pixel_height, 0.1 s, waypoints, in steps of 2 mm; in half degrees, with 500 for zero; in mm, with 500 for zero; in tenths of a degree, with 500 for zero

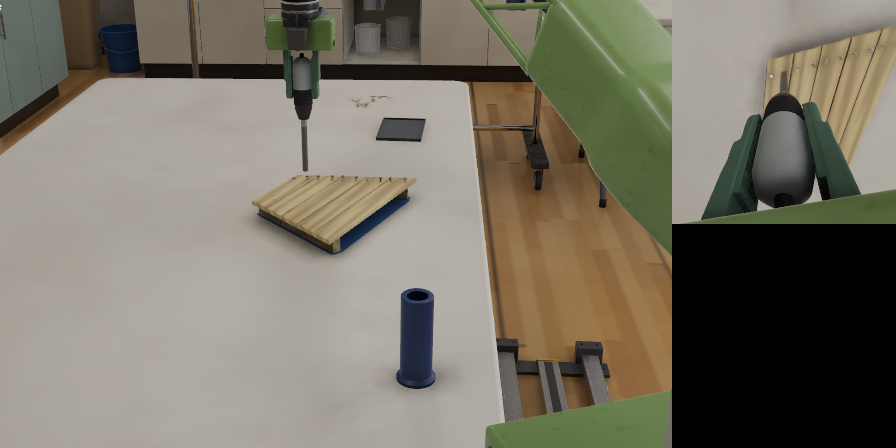R -65 438 1580, 0 100 0, 99 0 -13, 33. Base. Camera 1381, -1 39 92, 100 2 0

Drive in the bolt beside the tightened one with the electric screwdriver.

R304100469501501500490 B500500500
